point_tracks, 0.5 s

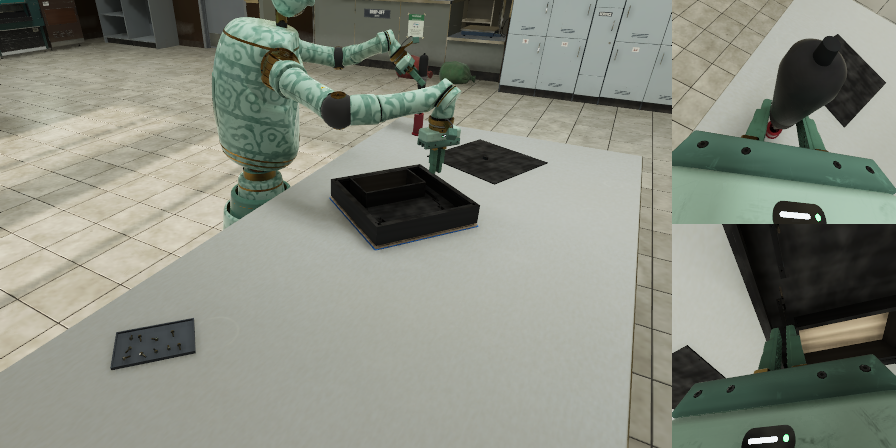R 289 -161 1350, 0 87 50, -93 19 -33, 9. L 341 -564 1839, 71 68 19, -23 48 -85, 35. Base. Camera 1407, 0 -87 -50
0: (439.2, 127.5, 1.290)
1: (438.7, 166.7, 1.355)
2: (430.2, 168.2, 1.345)
10: (400.6, 57.7, 1.816)
11: (420.8, 81.9, 1.815)
12: (421.8, 78.8, 1.862)
base: (0.000, 0.000, 0.000)

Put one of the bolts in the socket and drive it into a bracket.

0: (439.0, 127.4, 1.290)
1: (438.7, 166.7, 1.355)
2: (430.0, 168.2, 1.345)
10: (400.7, 54.0, 1.808)
11: (421.4, 77.2, 1.823)
12: (421.8, 76.1, 1.840)
